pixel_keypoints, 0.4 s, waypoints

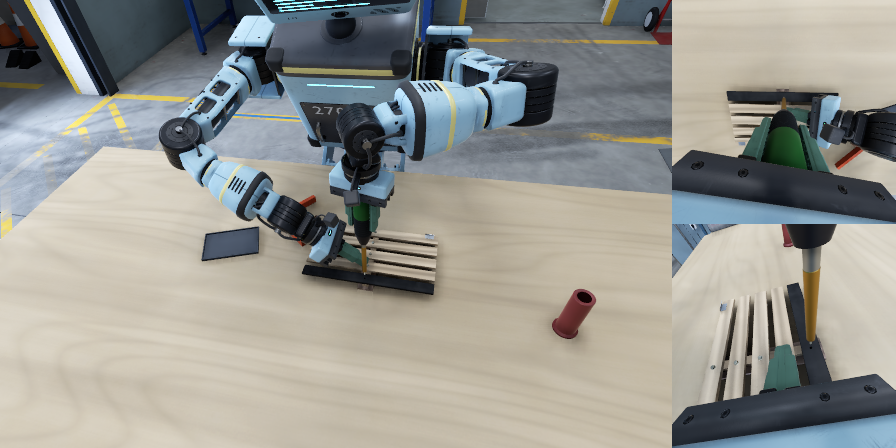R 63 86 940, 83 51 24, -23 70 -67, 0. L 54 -5 795, 7 71 70, -89 -27 36, 37. Base. Camera 767, -7 -71 -70

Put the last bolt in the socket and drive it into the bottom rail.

R483515500526546503524559497 L524428506521496497531500514 B500500500
